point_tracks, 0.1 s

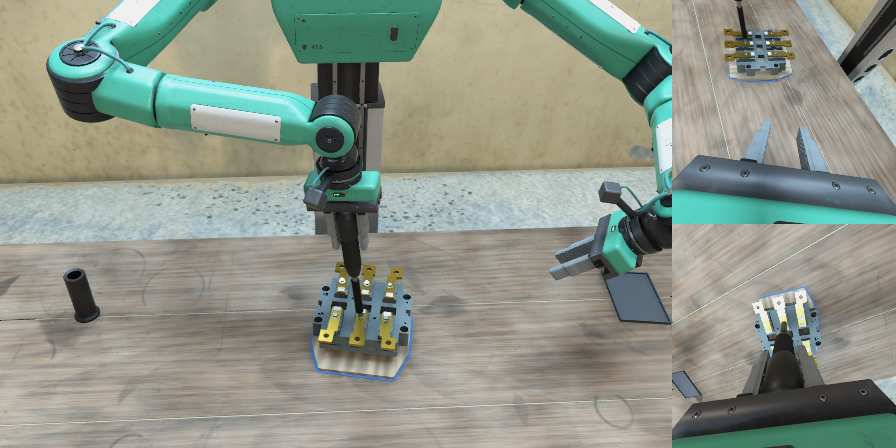R 23 27 993, 12 80 59, -97 -3 24, 35. L 373 66 1009, -62 39 69, 45 -54 71, 36. Camera 864, 0 -80 -60
0: (340.3, 177.4, 0.923)
1: (365.8, 240.3, 0.987)
2: (332.6, 239.1, 1.000)
10: (629.9, 236.1, 0.927)
11: (564.0, 253.3, 1.029)
12: (557.7, 273.1, 0.989)

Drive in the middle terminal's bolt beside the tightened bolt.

0: (340.4, 181.0, 0.926)
1: (355.2, 243.2, 0.994)
2: (343.0, 242.7, 0.999)
10: (629.9, 236.0, 0.927)
11: (564.0, 253.3, 1.029)
12: (557.7, 273.2, 0.989)
